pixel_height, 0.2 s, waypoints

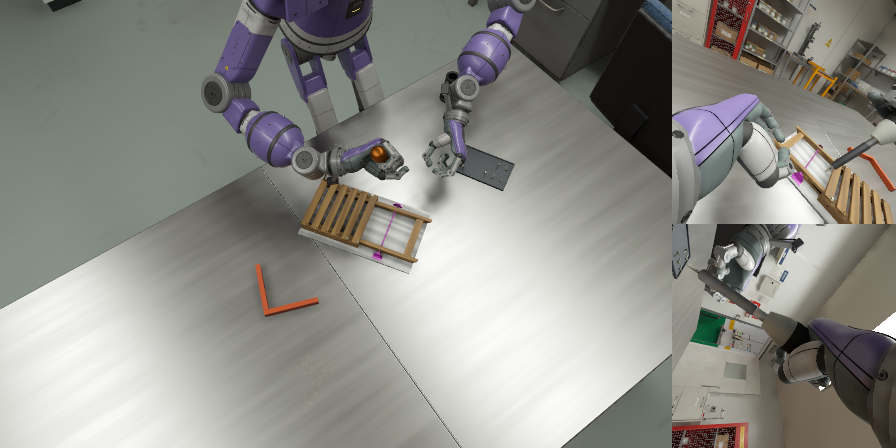R 123 867 553, 73 -2 -69, 63 -39 68, 0, tips 35 63 103, 20 37 70, 6 35 69, -9 32 63. L 204 997 651, -73 46 -50, -56 1 83, 2, tips 17 -34 106, 18 -60 108, 7 -43 71, -10 -41 62. Base. Camera 1100, -3 89 45, 100 3 0

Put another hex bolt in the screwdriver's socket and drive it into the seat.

R386180213495496519500t499503499i502509487m500510488r499512491 L423174085509501488501t500500499i500500500m499500502r500501504 B500500500
